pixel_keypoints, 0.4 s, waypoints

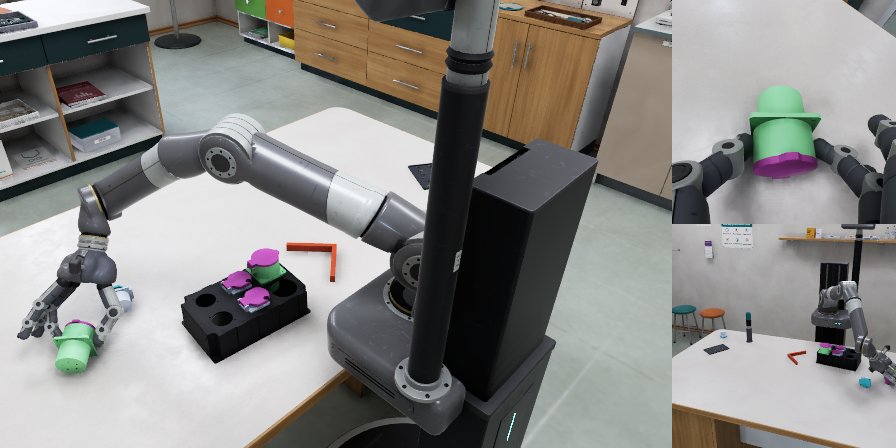R -535 228 1180, -10 99 -13, -99 -11 -6, 58, tips 0 -42 176, 30 95 176, 0 39 178, -30 95 176. Base. Camera 915, 1 -82 -57

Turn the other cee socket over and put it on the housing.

R251564489256653489226648490t500520496i500500500m500470492r500500500 B500500500
